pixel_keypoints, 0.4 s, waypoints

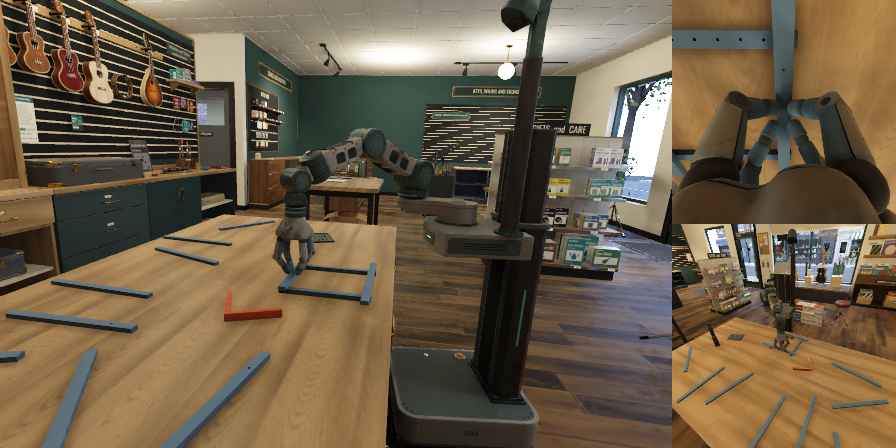R -125 132 1062, -4 98 21, -57 -20 80, 22, tips 0 -21 156, 20 0 156, 0 20 156, -21 0 155. Base. Camera 398, 4 -98 -21

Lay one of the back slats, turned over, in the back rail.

R468497483470558489465555478t500511495i482500491m500482491r515500492
